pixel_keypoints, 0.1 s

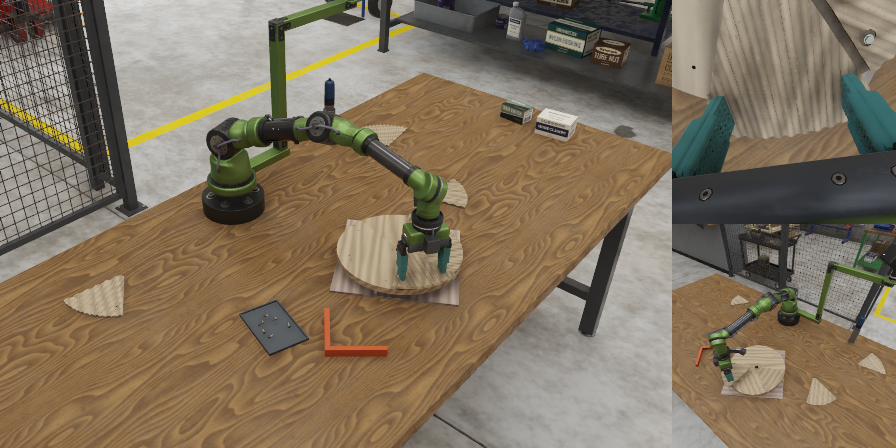R 197 104 1624, -1 82 57, 96 -15 24, 88. Camera 1079, 2 -82 -57

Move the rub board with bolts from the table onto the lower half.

R587499506558569506605556507
